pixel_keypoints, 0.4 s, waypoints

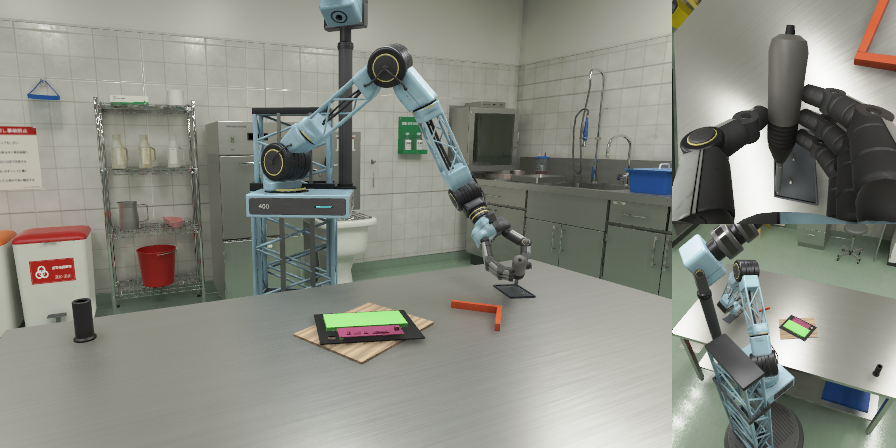R 518 124 1284, 39 78 -49, -88 48 7, 31, tips 0 -28 175, 30 26 177, 0 26 177, -30 25 177. Base. Camera 444, 0 -98 -17

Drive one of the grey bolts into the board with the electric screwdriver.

R655514495684559496672568495t500528489i500484495m500485495r500482493 B500500500
